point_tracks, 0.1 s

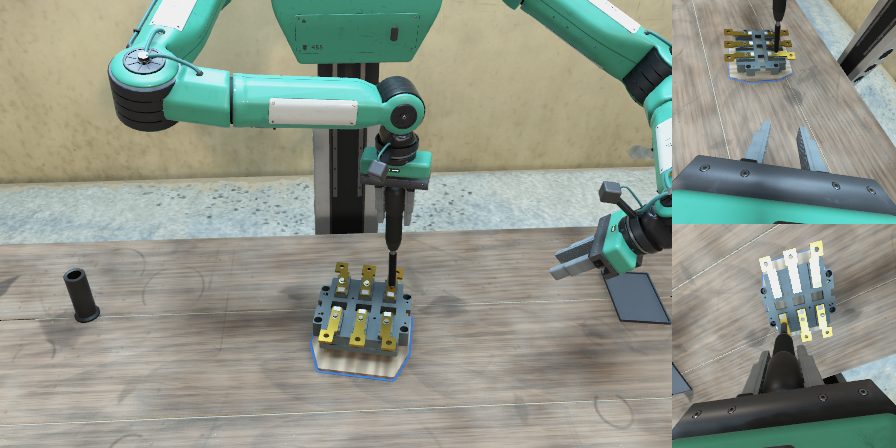R 101 -14 1057, 3 81 59, -98 -10 19, 35. L 373 66 1009, -62 39 69, 45 -54 71, 36. Camera 864, 0 -80 -60
0: (395.4, 154.4, 0.986)
1: (409.2, 216.6, 1.052)
2: (377.6, 213.3, 1.062)
10: (630.0, 236.0, 0.927)
11: (564.1, 253.2, 1.029)
12: (557.8, 273.0, 0.989)

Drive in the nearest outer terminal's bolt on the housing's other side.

0: (402.2, 155.2, 0.986)
1: (403.6, 216.4, 1.055)
2: (391.9, 215.0, 1.059)
10: (629.9, 235.9, 0.927)
11: (564.0, 253.3, 1.029)
12: (557.7, 273.1, 0.989)
